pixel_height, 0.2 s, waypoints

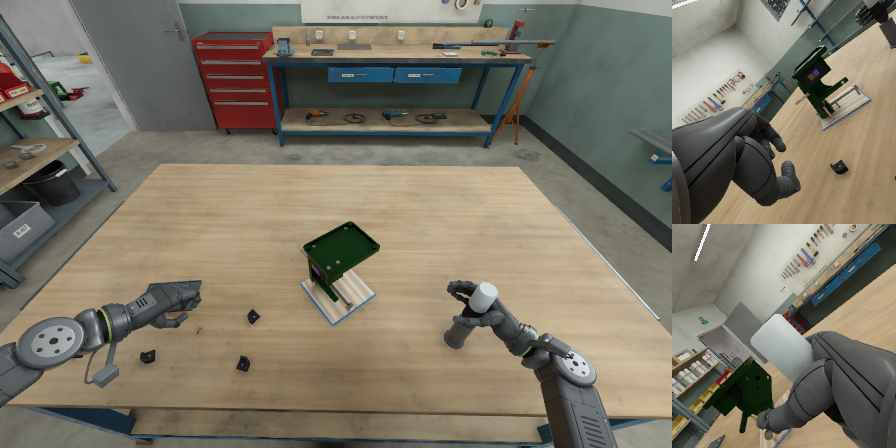R 253 500 286, -98 1 18, 18 -8 98, 63, tips 12 2 104, 18 77 105, 3 77 105, -11 77 103, -22 76 91. L -299 509 270, 27 91 32, -59 42 -69, 6, tips 14 -26 90, 15 -53 92, 6 -36 62, -8 -34 55, -17 -33 50. Base. Camera 670, 0 69 72, 100 0 0

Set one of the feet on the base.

R459301170500500500506t500499500i500501500m500501500r500501500l499504499 L191310161t500500500i500500500m499500500r500500500l500500500 B500500500
